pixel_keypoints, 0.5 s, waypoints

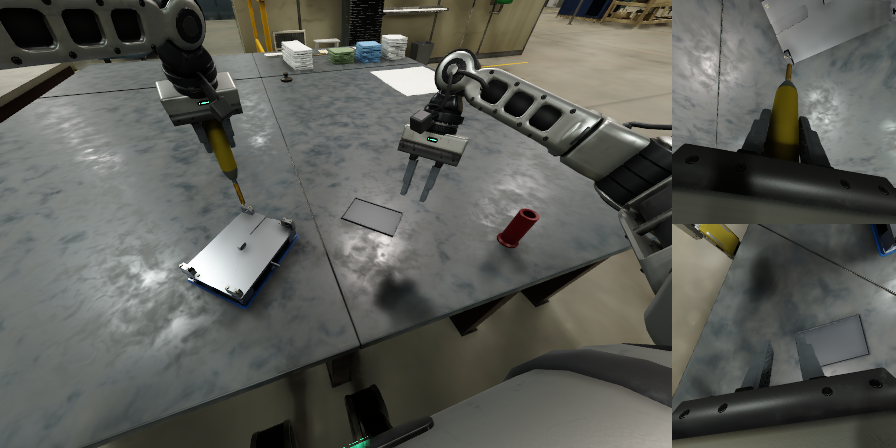R 163 -66 484, -18 86 48, -85 -38 36, 30. L -235 -164 472, -15 45 88, -88 35 -32, 34. Base. Head -18 47. Camera 462, 0 -68 -73

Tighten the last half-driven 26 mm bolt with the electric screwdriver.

R599361499 L362294504378380515389377492 B500500500 E500500
